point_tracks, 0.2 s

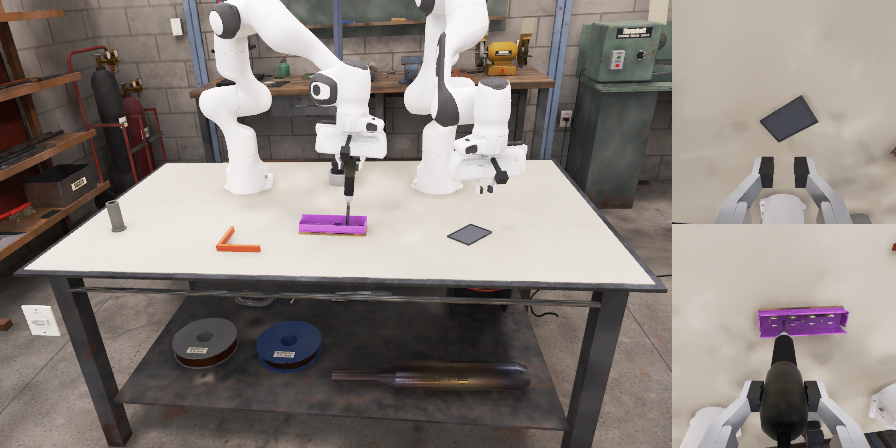R 41 -168 1408, -4 91 42, -98 -12 16, 35. L 404 -96 1321, 5 90 44, -99 9 -7, 18. Camera 674, -5 -90 -43
0: (351.2, 123.4, 1.358)
1: (358.5, 165.6, 1.404)
2: (339.7, 163.8, 1.413)
10: (488.1, 144.7, 1.269)
11: (477.6, 188.2, 1.320)
12: (491.2, 187.0, 1.323)

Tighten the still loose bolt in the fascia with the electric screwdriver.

0: (363.7, 125.0, 1.355)
1: (360.2, 166.4, 1.405)
2: (353.3, 165.0, 1.407)
10: (488.0, 144.8, 1.269)
11: (477.5, 188.3, 1.320)
12: (491.1, 187.1, 1.323)
